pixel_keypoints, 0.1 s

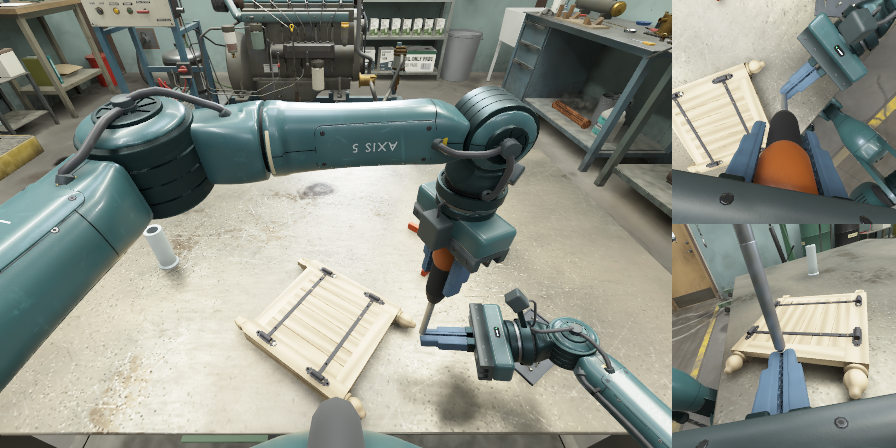R 157 195 529, -96 6 28, 18 -65 74, 2. L 143 69 421, 1 75 66, 39 61 -69, 37. Base. Head 0 41. Camera 587, 0 -75 -66

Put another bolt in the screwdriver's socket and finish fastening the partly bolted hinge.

R668670495590672499590659491 L626469498615592507593555491
